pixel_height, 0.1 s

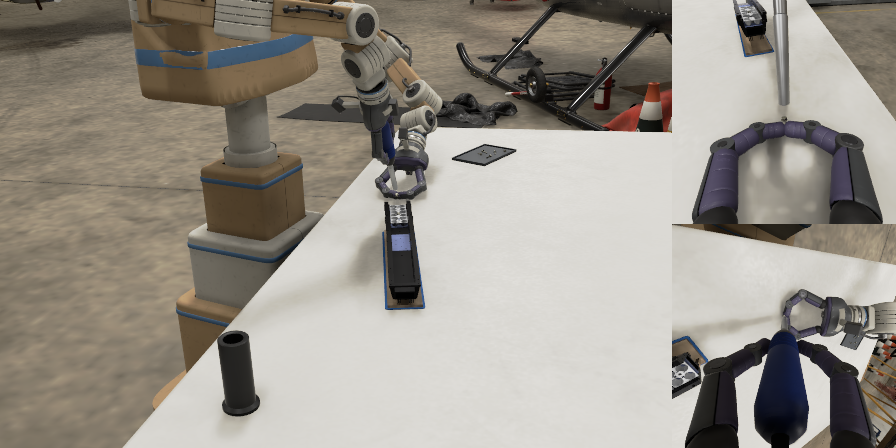R 79 425 1461, 17 87 47, 29 -49 82, 26, tips 0 -22 146, 0 21 146. L 101 554 1525, -29 50 -82, -94 -1 33, 0, tips 0 7 130, 0 -5 130. Base. Camera 558, -2 37 93, 100 6 0

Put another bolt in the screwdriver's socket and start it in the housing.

R387153124500500500485t500516494i500478491 L396198005500500500500t500500501i500506496 B500500500
